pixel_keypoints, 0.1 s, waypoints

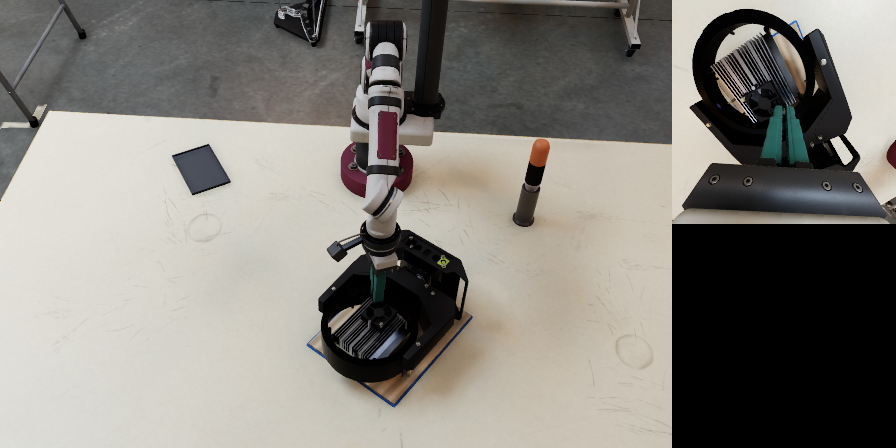R 76 128 1435, 0 68 73, -29 -70 65, 5. Camera 1267, 0 -68 -73

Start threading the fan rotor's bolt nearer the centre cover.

R542539501538606503542595500
